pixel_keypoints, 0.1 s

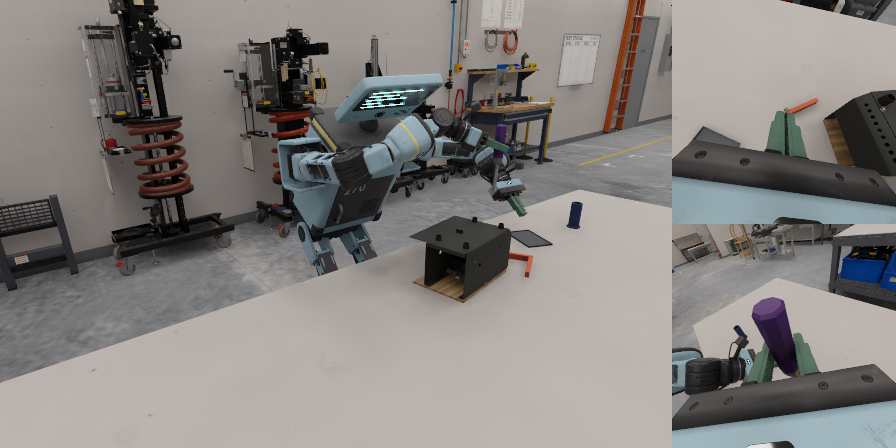R 503 -233 1254, 94 34 9, -4 35 -94, 27. L 627 -39 1393, 33 83 -45, -91 17 -37, 2. Base. Camera 624, -4 -94 -35

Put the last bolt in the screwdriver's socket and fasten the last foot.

R628363500662382490664384510 L666437501676478491685476489 B500500500
